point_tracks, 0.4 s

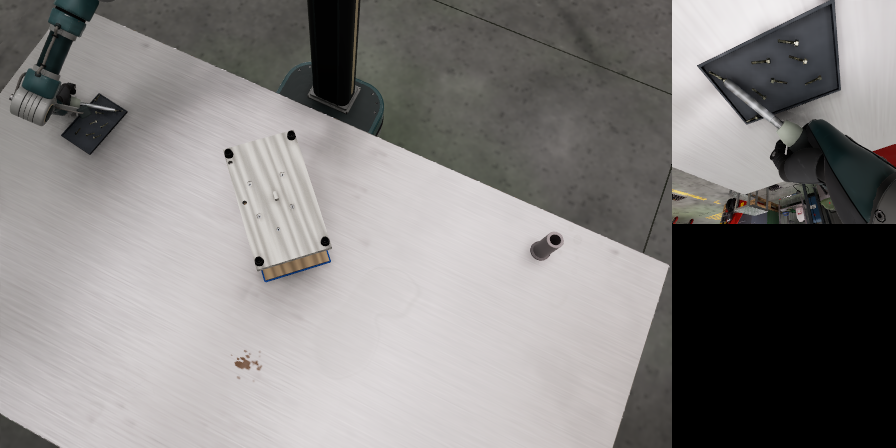R -692 -365 1438, -3 -83 55, -29 53 80, 0, tips 35 64 102, 20 38 68, 6 37 68, -9 32 64, -22 31 62. Base. Camera 1310, 1 -31 -95
0: (52.6, 114.3, 1.372)
1: (63.8, 77.2, 1.430)
2: (64.6, 82.9, 1.446)
3: (0.035, 0.064, 0.102)
4: (0.020, 0.038, 0.068)
5: (0.006, 0.037, 0.068)
6: (-0.009, 0.032, 0.064)
7: (-0.022, 0.031, 0.062)
base: (0.000, 0.000, 0.000)

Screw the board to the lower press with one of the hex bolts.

0: (56.0, 114.8, 1.372)
1: (67.0, 77.7, 1.430)
2: (67.6, 83.4, 1.446)
3: (0.035, 0.065, 0.101)
4: (0.021, 0.045, 0.057)
5: (0.006, 0.043, 0.057)
6: (-0.010, 0.041, 0.053)
7: (-0.022, 0.040, 0.050)
